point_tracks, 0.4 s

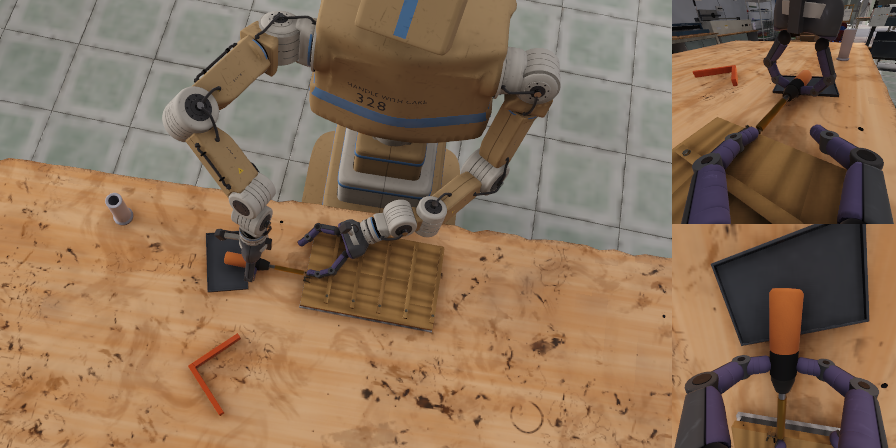R -189 95 1808, -6 49 87, 19 -85 49, 23, tips 0 -20 130, 0 19 130. L -65 77 1804, -90 38 21, -29 -89 35, 60, tips 0 39 146, 0 -38 147. Base. Camera 1742, 2 -37 -93
0: (253.0, 239.6, 1.704)
1: (252.5, 271.5, 1.798)
2: (256.9, 255.5, 1.819)
3: (0.000, -0.020, 0.130)
4: (0.000, 0.019, 0.130)
10: (353.6, 236.7, 1.779)
11: (302.6, 240.6, 1.818)
12: (312.2, 271.4, 1.790)
13: (0.000, 0.039, 0.146)
14: (0.000, -0.038, 0.147)
base: (0.000, 0.000, 0.000)

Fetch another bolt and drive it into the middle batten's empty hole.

0: (254.4, 239.5, 1.703)
1: (254.7, 268.6, 1.801)
2: (257.6, 258.1, 1.815)
3: (0.000, -0.008, 0.123)
4: (0.000, -0.001, 0.119)
10: (353.5, 237.3, 1.781)
11: (302.7, 240.9, 1.821)
12: (312.4, 272.0, 1.794)
13: (0.000, 0.038, 0.146)
14: (0.000, -0.039, 0.147)
